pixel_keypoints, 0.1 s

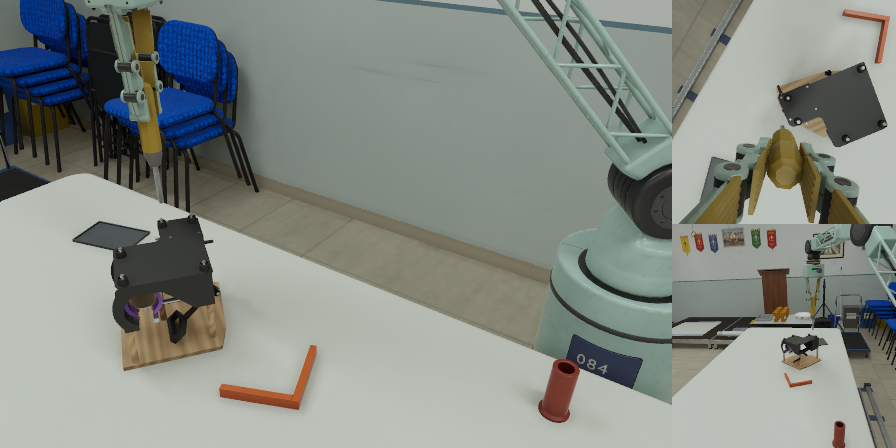R -333 -209 978, 0 88 48, -18 47 -86, 31. Base. Camera 1461, 2 -87 -49

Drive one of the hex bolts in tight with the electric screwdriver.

R298213495312318482306324510
